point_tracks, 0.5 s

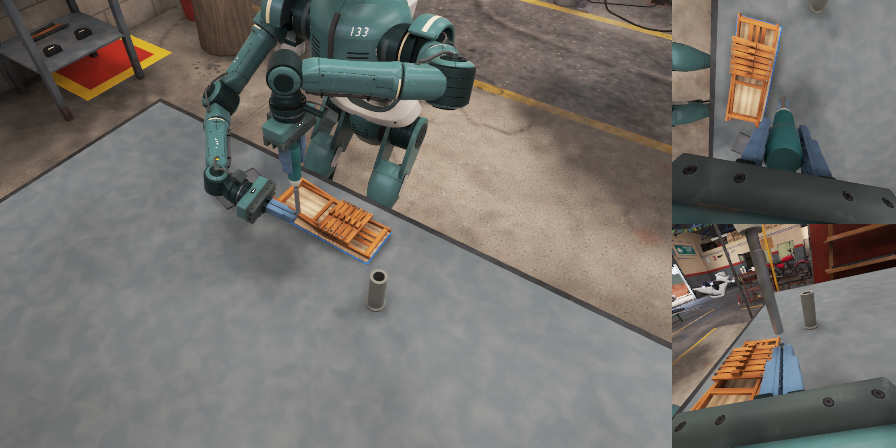R -107 -19 1112, 90 42 -13, -41 69 -59, 2. L -88 -130 966, 1 65 76, -56 64 -53, 34. Base. Camera 1704, 0 -65 -76
0: (247.1, 194.3, 1.128)
1: (292.7, 211.9, 1.119)
2: (288.5, 218.0, 1.106)
10: (288.0, 113.2, 0.875)
11: (284.8, 168.0, 0.952)
12: (300.5, 153.4, 0.981)
base: (0.000, 0.000, 0.000)

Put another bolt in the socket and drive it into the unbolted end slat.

0: (247.1, 194.2, 1.128)
1: (292.6, 212.0, 1.118)
2: (288.7, 217.8, 1.106)
10: (284.4, 113.4, 0.879)
11: (286.5, 163.3, 0.966)
12: (292.3, 157.9, 0.976)
